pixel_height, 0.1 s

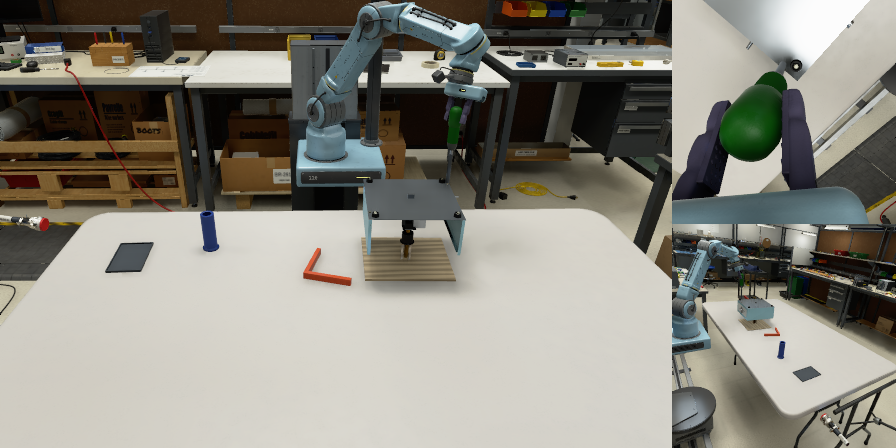R 310 420 1347, -23 92 -31, -79 1 62, 34. Base. Camera 811, 0 49 87, 100 -1 0

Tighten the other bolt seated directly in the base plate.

R449115393501500500466
